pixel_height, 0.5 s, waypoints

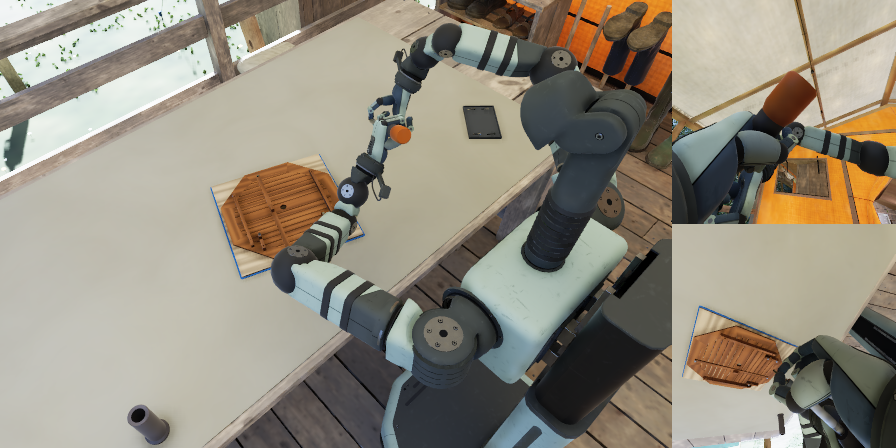R 52 775 921, -92 33 -18, 38 87 -32, 0, tips 15 32 90, 16 44 91, 6 37 58, -8 34 52. L 143 690 813, 92 -18 34, 32 84 -44, 0, tips 29 -53 87, 17 -31 58, 4 -30 58, -8 -28 52. Base. Camera 994, -3 79 62, 100 4 0

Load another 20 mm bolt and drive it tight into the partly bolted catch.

R368121219t500502499i500498499m500500500r500500499 L413121304500500501501t499498498i501493488m500491489r499490493 B500500500
